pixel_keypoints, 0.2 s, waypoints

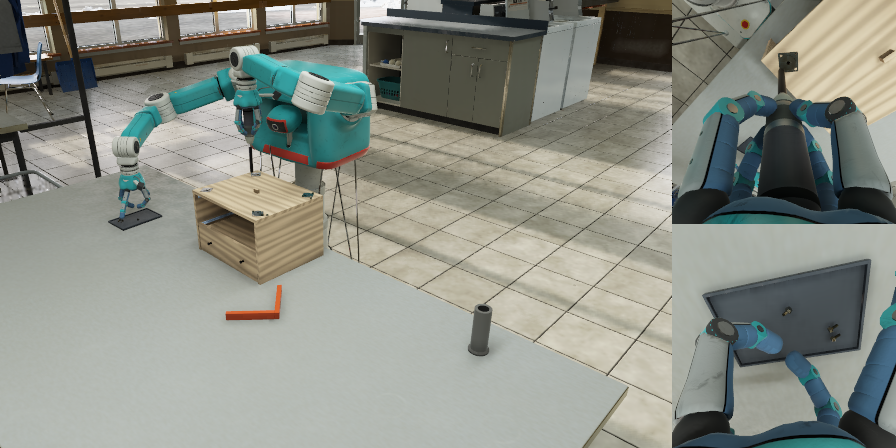R -675 -55 1951, 0 90 43, -99 -6 13, 9, tips 0 -11 111, 96 0 108, 0 11 111, -96 0 108. L -262 -284 1756, 1 91 40, 76 26 -60, 22, tips 0 15 122, 17 0 122, 0 -20 122, -19 0 122. Base. Camera 1588, 0 -90 -43

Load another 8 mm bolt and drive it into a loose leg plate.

R295425500306475499295474500t500500500i500500500m500500500r500500501 L411302501416362503411360498t499476484i465504473m496532478r537504471 B500500500
